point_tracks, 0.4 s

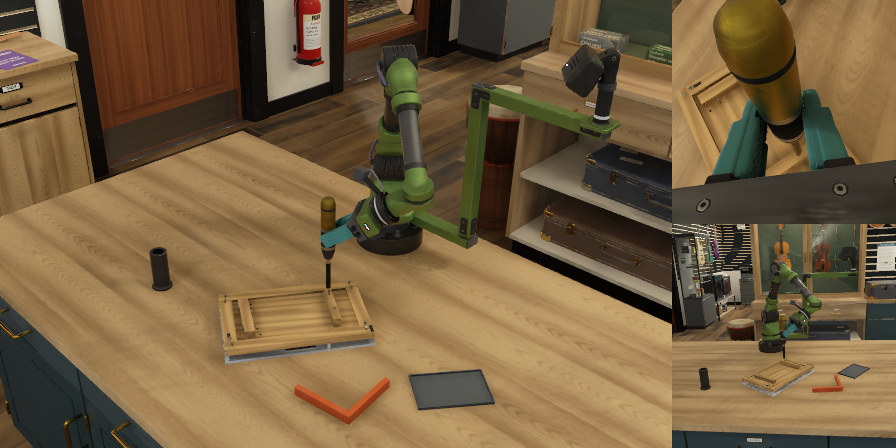R -11 23 1661, -79 38 48, 27 -49 83, 31. Camera 1051, 0 -87 -50
0: (376.5, 211.9, 1.604)
1: (326.3, 240.3, 1.640)
2: (333.0, 228.1, 1.682)

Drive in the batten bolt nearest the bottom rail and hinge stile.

0: (378.0, 213.0, 1.603)
1: (329.7, 237.6, 1.652)
2: (332.3, 232.8, 1.668)
